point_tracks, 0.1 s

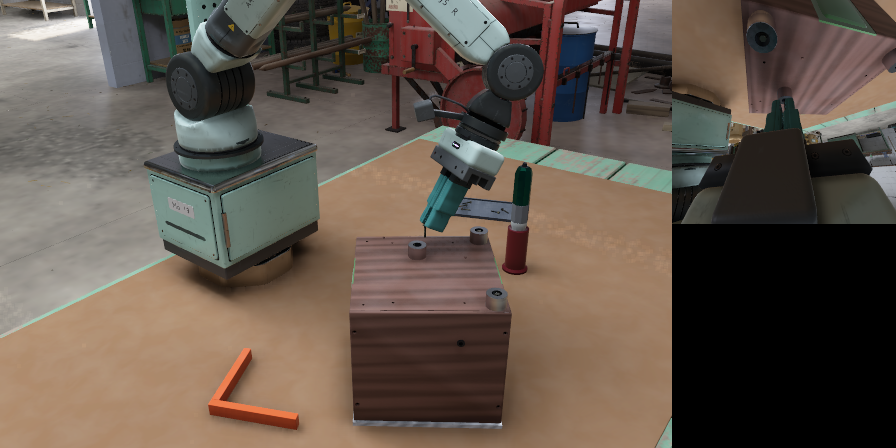R 139 -4 882, -41 87 26, 32 41 -85, 6. Camera 634, -4 -89 -45
0: (473.0, 143.3, 0.850)
1: (428.8, 216.2, 0.893)
2: (437.2, 223.7, 0.871)

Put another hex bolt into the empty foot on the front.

0: (470.6, 144.9, 0.851)
1: (427.5, 218.4, 0.891)
2: (433.9, 224.2, 0.874)
